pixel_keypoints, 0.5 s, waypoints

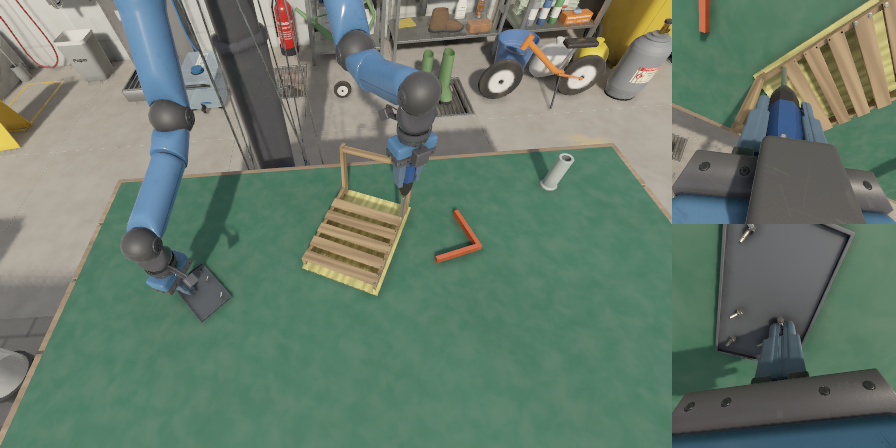R -397 172 873, 6 57 82, -29 79 -53, 2. L 168 -111 779, 7 57 82, -91 38 -18, 34. Base. Camera 802, -6 -58 -81

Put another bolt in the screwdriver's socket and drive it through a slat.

R333565504358589506352604501 L575370499561434500577424498 B500500500
